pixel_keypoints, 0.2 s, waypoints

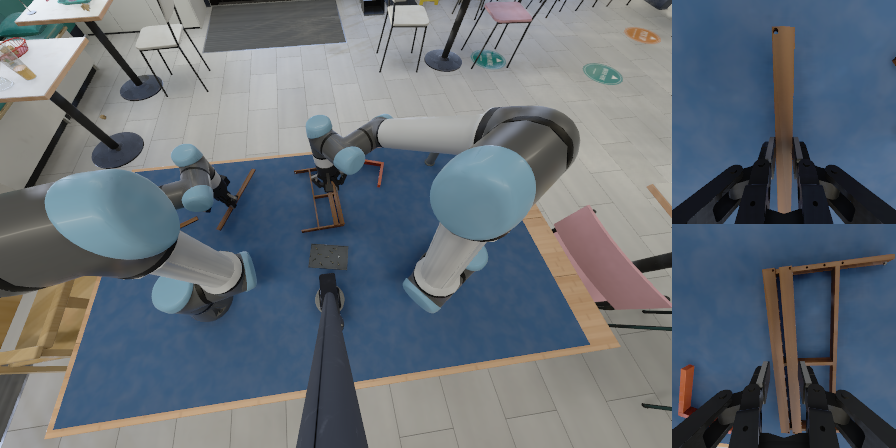R -18 -144 881, 11 47 87, -99 14 6, 32. L -430 -84 907, 2 41 91, -95 -28 15, 18. Camera 843, 0 -43 -90

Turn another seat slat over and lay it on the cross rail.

R496400494503437491490437487 L379438478395461482400463483
